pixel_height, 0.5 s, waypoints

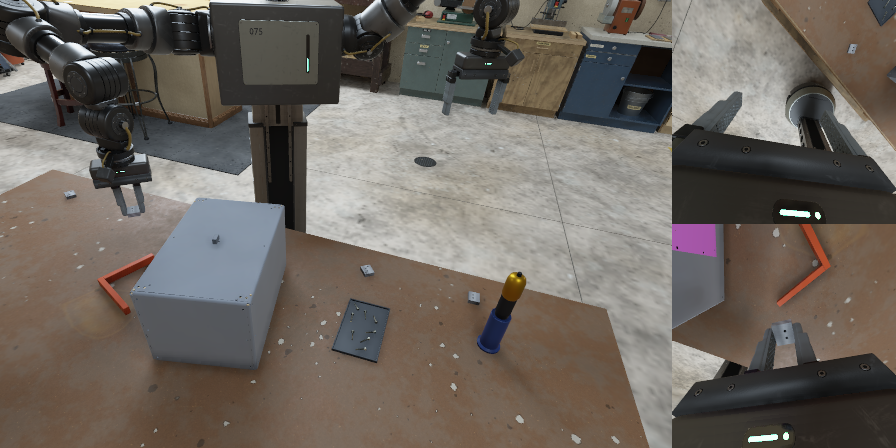R -442 518 747, 0 100 0, -92 0 -39, 25. L 331 296 895, 0 100 0, -98 0 -20, 110. Base. Camera 678, 3 58 81, 100 -5 0

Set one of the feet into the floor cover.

R172191206500407499494 L469108382500500500500 B500500500
